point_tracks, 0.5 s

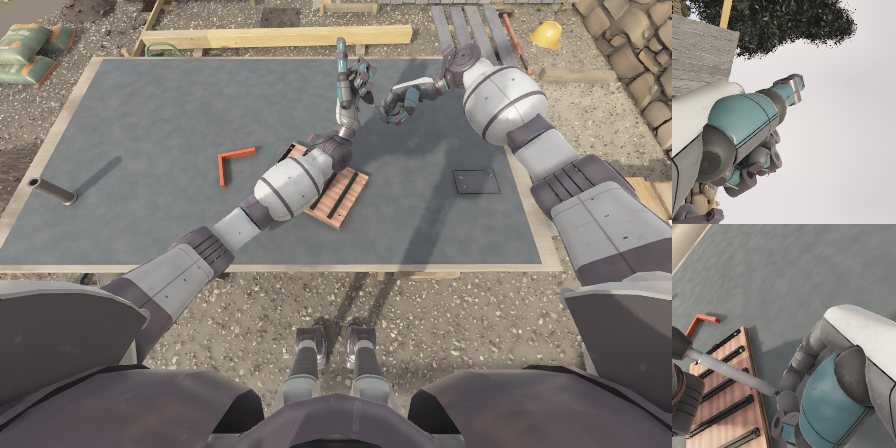R 158 -317 759, -55 82 17, -57 -52 64, 0, tips 25 49 133, 28 65 135, 9 56 78. L 97 -372 547, 59 -24 -77, 10 97 -23, 0, tips 84 -118 98, 31 -45 82, 7 -42 72. Base. Head 0 68. Camera 725, 0 -38 -93
0: (407.9, 87.8, 0.738)
1: (387.2, 123.3, 0.752)
2: (382.8, 121.7, 0.765)
3: (0.025, 0.049, 0.133)
4: (0.028, 0.065, 0.135)
5: (0.009, 0.056, 0.078)
10: (344.8, 94.2, 0.639)
11: (378.4, 63.2, 0.545)
12: (377.1, 56.0, 0.549)
13: (0.084, -0.118, 0.098)
14: (0.031, -0.045, 0.082)
15: (0.007, -0.042, 0.072)
base: (0.000, 0.000, 0.000)
head: (0.002, 1.185)

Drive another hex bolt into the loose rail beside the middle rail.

0: (408.0, 87.7, 0.737)
1: (387.3, 123.2, 0.752)
2: (382.8, 121.6, 0.764)
3: (0.025, 0.053, 0.131)
4: (0.028, 0.063, 0.134)
10: (345.6, 95.0, 0.641)
11: (379.2, 64.2, 0.546)
12: (377.9, 57.1, 0.551)
13: (0.083, -0.118, 0.098)
14: (0.032, -0.046, 0.077)
15: (0.007, -0.046, 0.070)
